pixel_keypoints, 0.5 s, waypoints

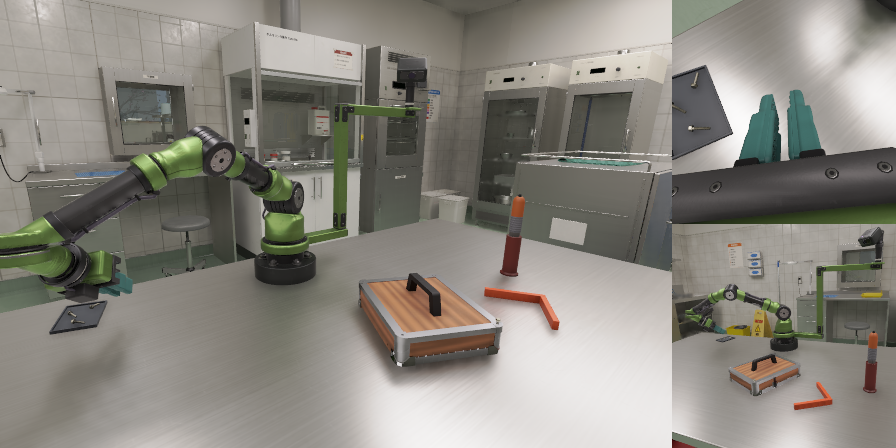R -417 121 697, 8 40 91, 98 -21 0, 13. Camera 386, 1 -97 -25

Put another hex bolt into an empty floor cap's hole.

R201598590241604586256604584
